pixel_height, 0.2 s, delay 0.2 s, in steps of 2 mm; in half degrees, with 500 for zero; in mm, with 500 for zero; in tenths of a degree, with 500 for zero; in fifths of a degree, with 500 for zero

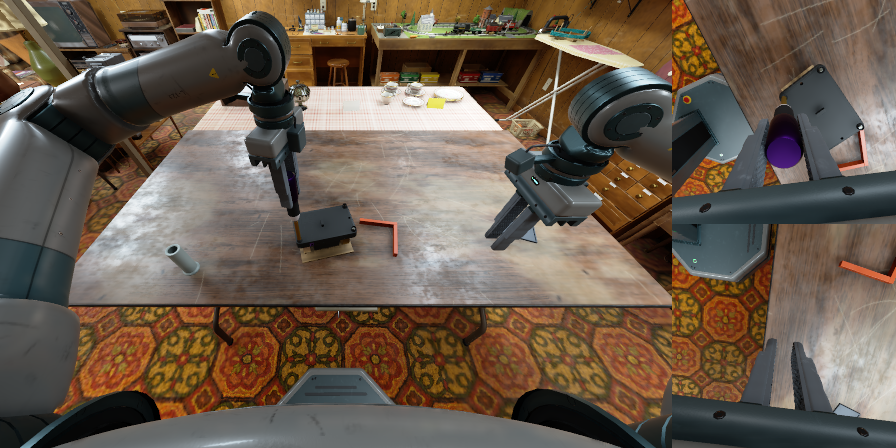R 331 375 272, -1 100 -1, 0 1 100, 19. L -100 338 365, -1 100 0, 26 0 97, 34. Base. Head 0 50. Camera 1384, 0 77 64, 100 0 0

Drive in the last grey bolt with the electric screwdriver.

R496238504 L290196521500500500467 B500500500 E500500
